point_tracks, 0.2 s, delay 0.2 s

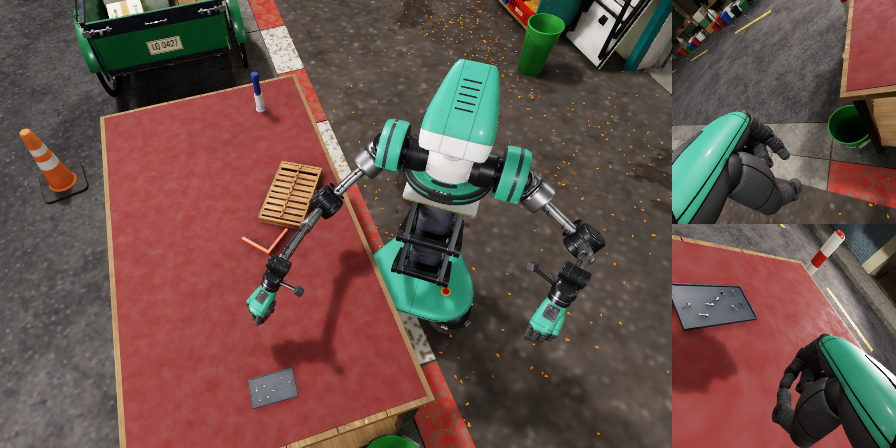R -235 316 1584, -1 59 81, -64 62 -46, 0, tips 17 39 106, 19 52 108, 7 43 71, -10 40 64, -21 39 57. L 560 310 1368, 1 57 82, 57 -68 46, 14, tips 15 -26 124, 15 -67 126, 6 -43 75, -10 -40 66, -21 -39 59. Base. Camera 1579, -2 -56 -83
0: (260.5, 300.9, 1.487)
1: (266.9, 315.3, 1.589)
2: (262.7, 319.6, 1.579)
3: (0.017, 0.039, 0.106)
4: (0.019, 0.052, 0.108)
5: (0.007, 0.043, 0.071)
6: (-0.010, 0.040, 0.064)
7: (-0.021, 0.039, 0.057)
10: (543.6, 313.1, 1.269)
11: (531.2, 325.6, 1.376)
12: (526.7, 334.9, 1.360)
13: (0.015, -0.026, 0.124)
14: (0.015, -0.067, 0.126)
15: (0.006, -0.043, 0.075)
16: (-0.010, -0.040, 0.066)
17: (-0.021, -0.039, 0.059)
base: (0.000, 0.000, 0.000)

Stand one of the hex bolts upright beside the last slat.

0: (260.4, 302.5, 1.487)
1: (266.9, 316.6, 1.589)
2: (262.6, 320.8, 1.580)
3: (0.017, 0.040, 0.106)
4: (0.019, 0.051, 0.108)
10: (543.5, 315.6, 1.269)
11: (531.1, 327.6, 1.376)
12: (526.5, 336.9, 1.361)
14: (0.016, -0.067, 0.125)
base: (-0.055, -0.025, -0.059)
